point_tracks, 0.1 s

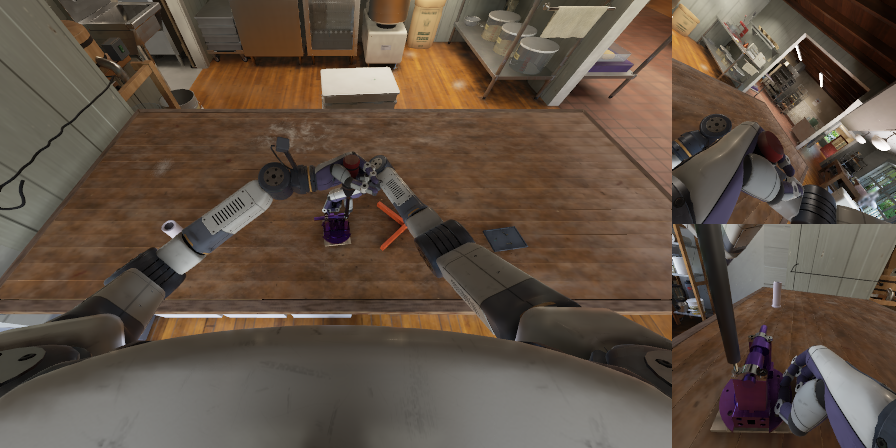R -7 -14 760, -22 87 45, -97 -24 -2, 0, tips 18 40 106, 20 50 107, 7 45 63, -10 43 56, -22 42 51. L 89 -96 485, 86 43 -26, -50 75 -43, 10, tips 16 -14 127, 20 -36 118, 6 -43 77, -10 -39 76, -22 -36 74. Base. Head 0 58. Camera 656, 0 -53 -85
0: (341.2, 185.7, 0.706)
1: (335.8, 219.7, 0.760)
2: (330.1, 218.3, 0.759)
3: (0.018, 0.040, 0.106)
4: (0.020, 0.050, 0.107)
5: (0.007, 0.045, 0.063)
6: (-0.010, 0.043, 0.056)
7: (-0.022, 0.042, 0.051)
10: (328.8, 158.9, 0.516)
11: (373.2, 183.3, 0.478)
12: (379.2, 174.1, 0.492)
13: (0.016, -0.014, 0.127)
14: (0.020, -0.036, 0.118)
15: (0.006, -0.043, 0.077)
16: (-0.010, -0.039, 0.076)
17: (-0.022, -0.036, 0.074)
base: (0.000, 0.000, 0.000)
head: (0.002, 1.013)

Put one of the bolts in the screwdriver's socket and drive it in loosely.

3: (0.019, 0.051, 0.099)
4: (0.022, 0.040, 0.100)
6: (-0.011, 0.044, 0.055)
7: (-0.021, 0.042, 0.051)
10: (328.8, 159.1, 0.517)
11: (374.2, 182.1, 0.482)
12: (378.1, 175.9, 0.490)
13: (0.017, -0.018, 0.127)
15: (0.006, -0.043, 0.073)
16: (-0.010, -0.041, 0.066)
17: (-0.021, -0.039, 0.059)
head: (0.004, 1.013)
